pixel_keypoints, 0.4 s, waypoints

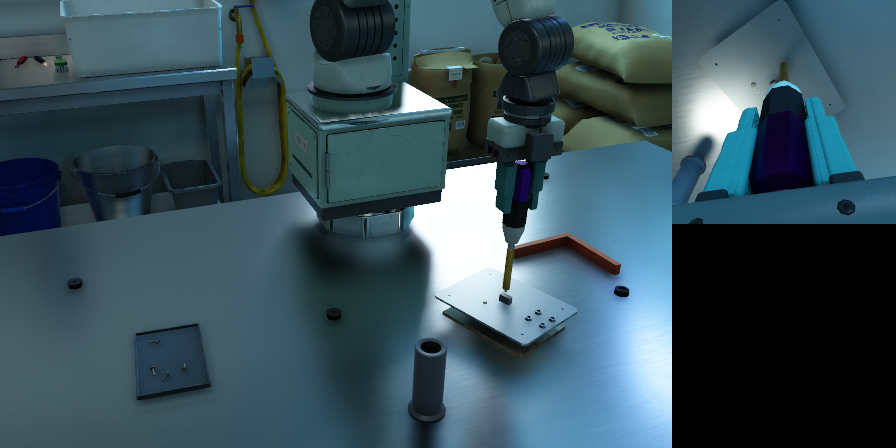R 262 -34 997, 0 90 44, 95 -14 27, 32. Camera 1364, -1 -90 -44

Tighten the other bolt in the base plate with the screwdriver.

R688349502665469503691464500
